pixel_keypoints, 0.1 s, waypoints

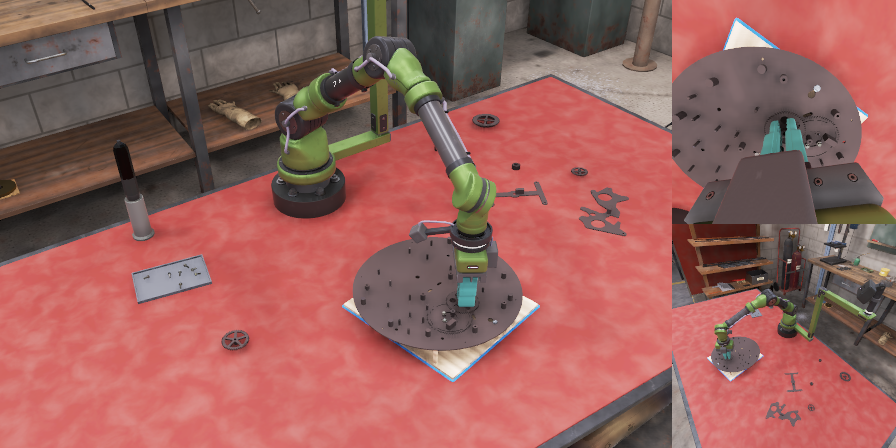R 231 128 1257, 5 80 60, -5 60 -80, 10. Camera 917, -6 -80 -59

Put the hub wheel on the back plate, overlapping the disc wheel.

R632527500627596502629617497
